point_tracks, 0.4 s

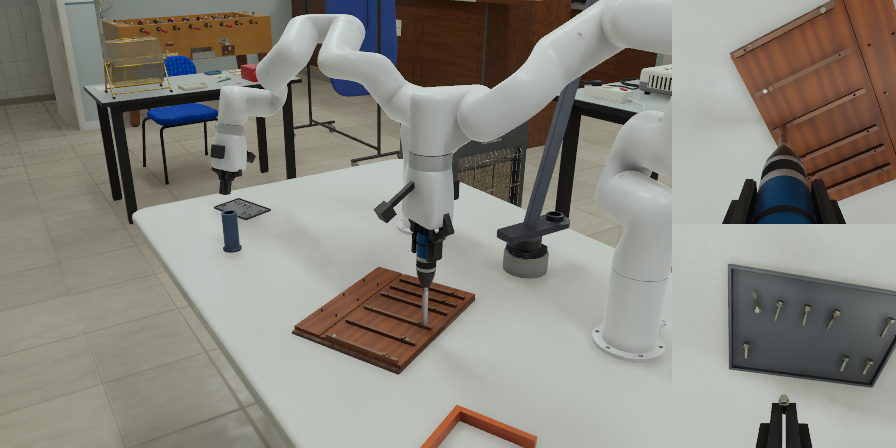R -318 -110 1860, -12 97 20, 83 21 -52, 2. L 167 37 1184, 2 92 38, -48 -33 81, 37. Camera 688, -3 -92 -39
0: (228.3, 143.3, 1.836)
1: (221.7, 184.2, 1.866)
2: (227.4, 185.6, 1.855)
10: (428.4, 180.8, 1.138)
11: (416.8, 237.5, 1.207)
12: (435.4, 248.6, 1.161)

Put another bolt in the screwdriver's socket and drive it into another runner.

0: (229.4, 130.6, 1.781)
1: (225.7, 173.9, 1.802)
2: (232.7, 174.2, 1.800)
10: (428.5, 180.7, 1.138)
11: (418.3, 238.3, 1.203)
12: (433.8, 247.5, 1.165)
